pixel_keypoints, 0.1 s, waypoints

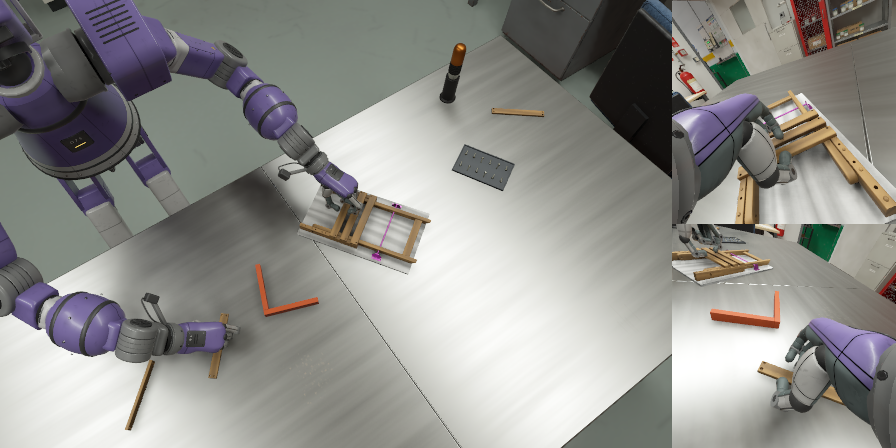R -273 244 1103, 5 13 99, 100 7 -6, 15, tips 17 26 106, 17 68 108, 6 44 74, -10 40 66. L 22 -30 1210, 16 69 70, -89 -21 41, 12, tips 17 -29 106, 18 -66 108, 6 -45 65, -11 -43 57. Base. Camera 1100, -3 -45 -89

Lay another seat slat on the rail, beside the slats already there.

R367661500376652500393654499t500500500i500500500m500500500r500500500 L501426494502477495515482493t500503500i500497499m500502506r500500504 B500500500
